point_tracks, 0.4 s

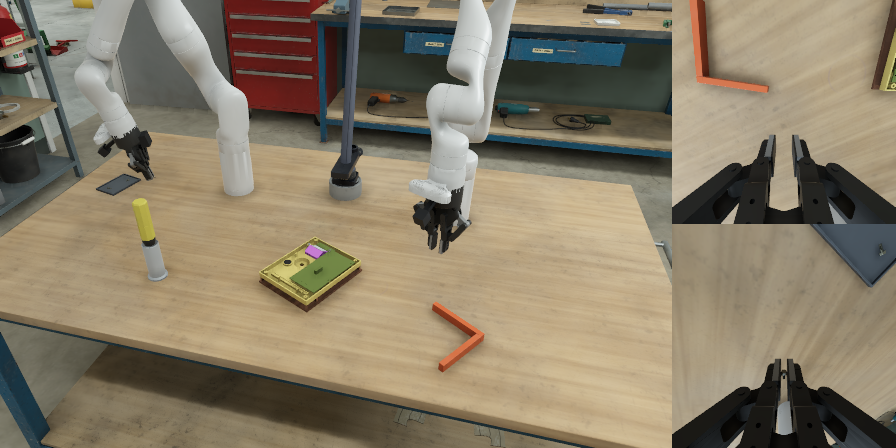R -559 -155 1535, 23 75 62, -9 -62 78, 6. L 224 37 1135, 1 84 54, -75 -35 56, 18. Camera 812, -1 -83 -55
0: (126.5, 136.0, 1.460)
1: (145.1, 173.0, 1.524)
2: (146.8, 168.3, 1.545)
10: (443.3, 191.8, 1.071)
11: (430.1, 236.6, 1.146)
12: (445.1, 243.0, 1.125)

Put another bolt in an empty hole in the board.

0: (144.6, 141.6, 1.415)
1: (168.4, 176.8, 1.482)
2: (166.7, 174.2, 1.497)
10: (443.5, 191.9, 1.070)
11: (430.1, 236.6, 1.146)
12: (445.1, 243.1, 1.125)
